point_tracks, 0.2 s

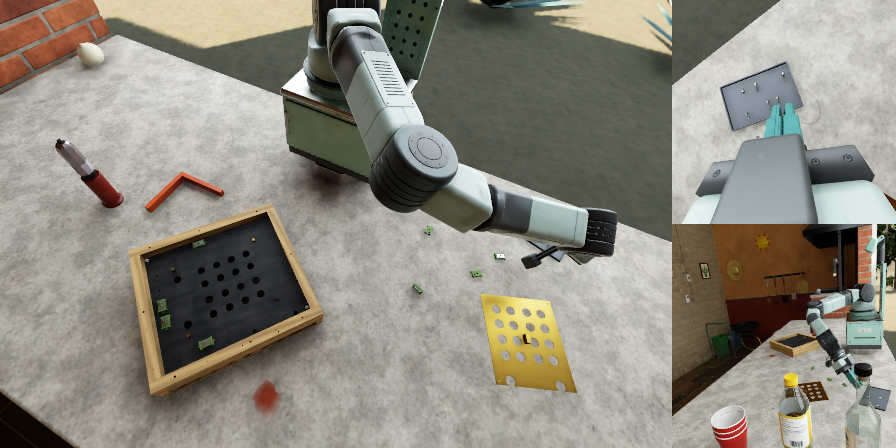R 520 44 699, 47 13 88, 58 70 -42, 6. Camera 644, 6 -54 -84
0: (572.3, 237.3, 0.594)
1: (555.9, 238.1, 0.704)
2: (565.9, 246.2, 0.694)

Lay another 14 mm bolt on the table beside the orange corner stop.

0: (558.3, 236.2, 0.571)
1: (544.8, 241.9, 0.679)
2: (552.2, 249.0, 0.670)
